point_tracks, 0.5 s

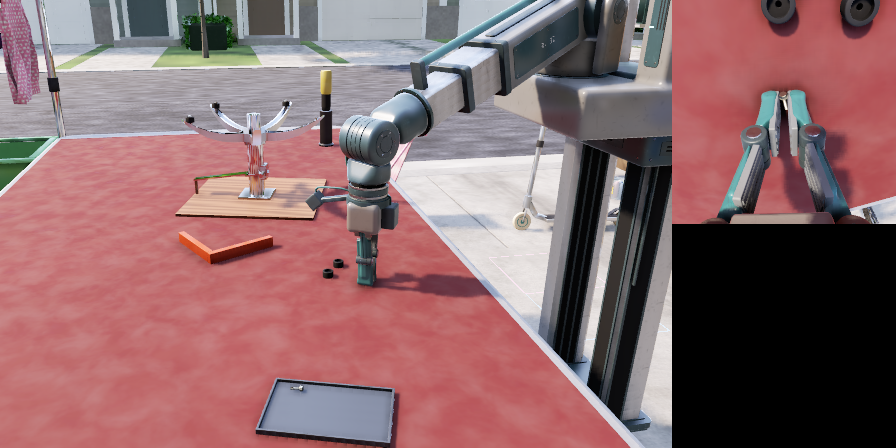R 52 84 1002, 0 93 36, 34 -34 88, 6. Base. Camera 456, 0 -93 -36
0: (367.2, 205.5, 0.959)
1: (363.7, 276.7, 0.990)
2: (368.2, 270.4, 1.013)
base: (0.000, 0.000, 0.000)

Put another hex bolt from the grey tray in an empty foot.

0: (366.5, 205.5, 0.959)
1: (361.8, 278.6, 0.984)
2: (368.9, 268.6, 1.019)
